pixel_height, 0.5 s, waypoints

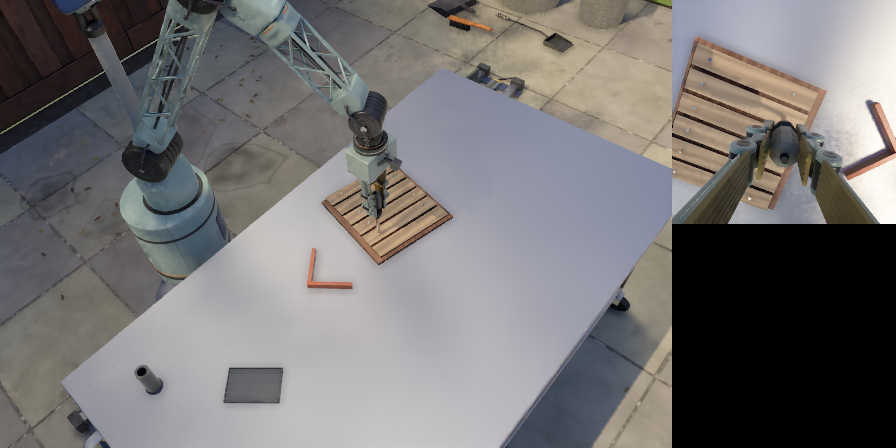R -15 1250 1060, 1 100 0, -66 0 -75, 30. Base. Camera 1404, -8 78 62, 99 10 0

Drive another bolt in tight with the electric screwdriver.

R375205149500500500485
